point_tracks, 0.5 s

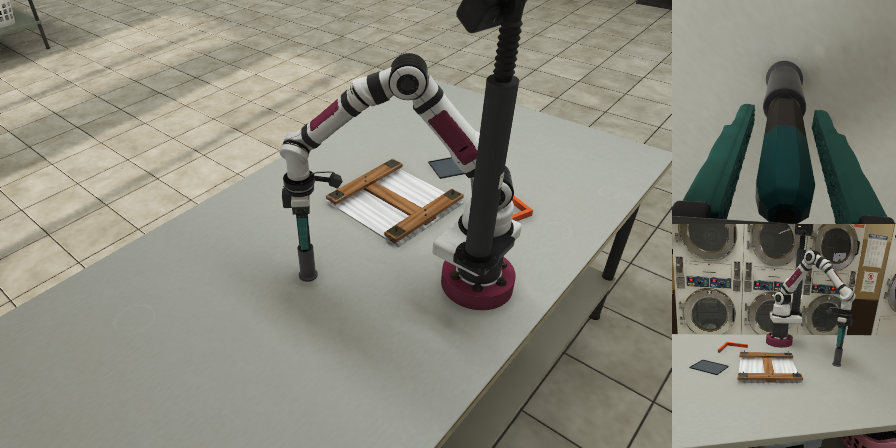R -75 31 1329, 4 78 62, 4 62 -78, 46. Camera 975, -5 -78 -62
0: (299.7, 194.9, 1.254)
1: (303.7, 227.1, 1.355)
2: (303.6, 244.9, 1.303)

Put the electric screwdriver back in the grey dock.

0: (299.1, 155.8, 1.187)
1: (303.5, 192.8, 1.287)
2: (303.3, 210.1, 1.236)
